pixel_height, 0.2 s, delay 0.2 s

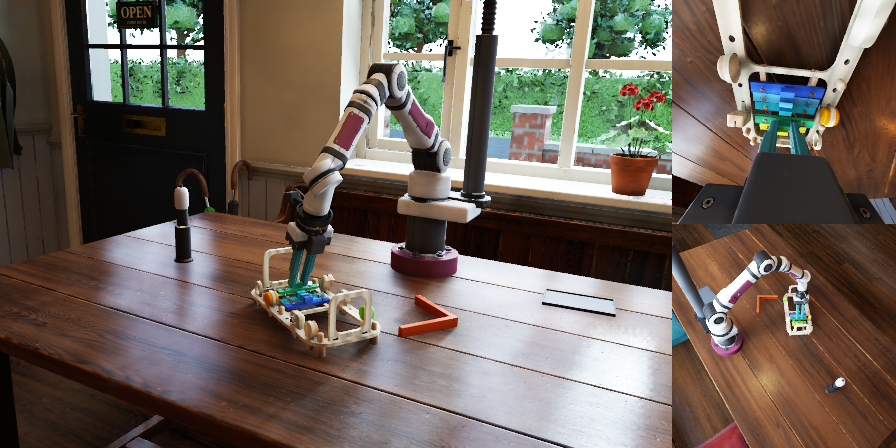R -64 406 1131, -19 93 33, -86 0 -50, 17. Camera 471, 1 24 97, 100 -3 0

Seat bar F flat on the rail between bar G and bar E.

R297280063497500498490
